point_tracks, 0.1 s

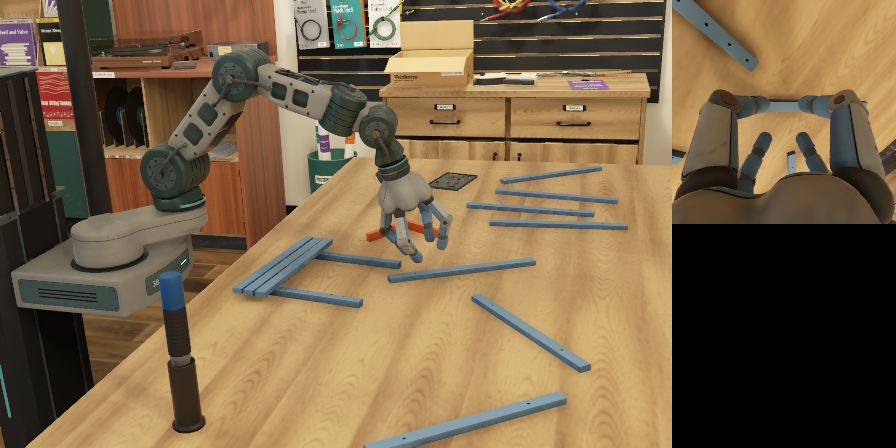R 174 41 1615, 36 86 35, 85 -14 -51, 58, tips 0 -38 157, 39 0 158, 0 38 158, -39 0 158. Base. Camera 1400, -5 -94 -32
0: (402.1, 190.9, 1.572)
1: (404.5, 245.9, 1.635)
2: (439.3, 241.0, 1.595)
3: (0.000, -0.038, 0.157)
4: (0.039, 0.000, 0.158)
5: (0.000, 0.038, 0.158)
6: (-0.039, 0.000, 0.158)
base: (0.000, 0.000, 0.000)

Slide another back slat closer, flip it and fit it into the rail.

0: (408.6, 189.4, 1.574)
1: (405.9, 247.5, 1.625)
2: (443.5, 239.1, 1.606)
3: (0.000, -0.039, 0.158)
5: (0.000, 0.039, 0.158)
